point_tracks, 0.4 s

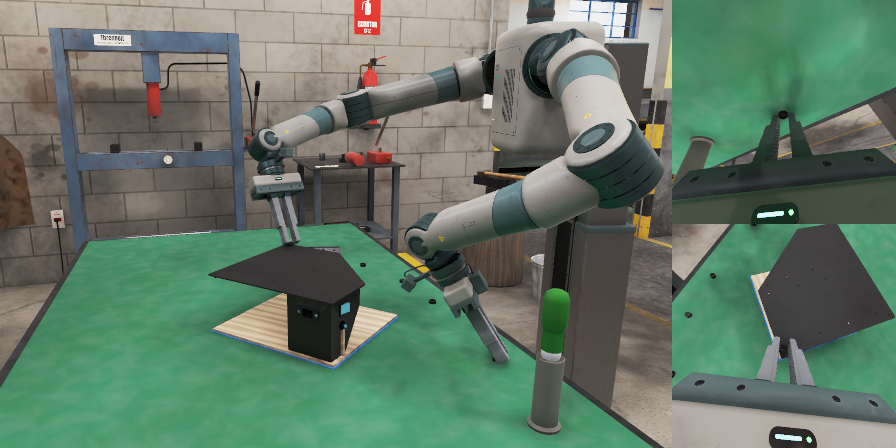R -111 36 1302, 28 93 -25, -85 12 -51, 17. L 307 241 996, 53 85 7, 24 -23 94, 17. Base. Camera 486, 0 -97 -24
0: (277.2, 193.2, 1.333)
1: (296.3, 236.8, 1.312)
2: (282.9, 238.8, 1.293)
10: (466.2, 297.9, 0.987)
11: (498.3, 346.9, 1.013)
12: (499.4, 356.0, 0.978)
base: (0.000, 0.000, 0.000)

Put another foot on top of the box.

0: (277.3, 193.7, 1.333)
1: (295.2, 237.5, 1.310)
2: (284.0, 239.1, 1.295)
10: (466.4, 298.9, 0.987)
11: (498.5, 348.7, 1.010)
12: (499.3, 356.1, 0.982)
